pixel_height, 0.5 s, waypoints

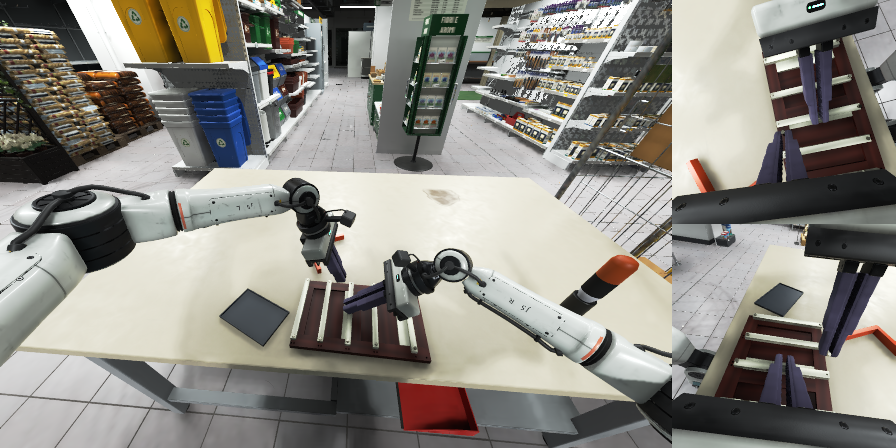R 34 500 314, -74 67 8, 11 0 99, 7. L 12 474 387, 32 95 1, -17 6 -98, 6. Base. Head 4 38. Camera 538, 0 61 79, 100 0 0

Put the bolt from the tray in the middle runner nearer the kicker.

R349305035500500499501 L347276050491492492494 B500500500 E500500
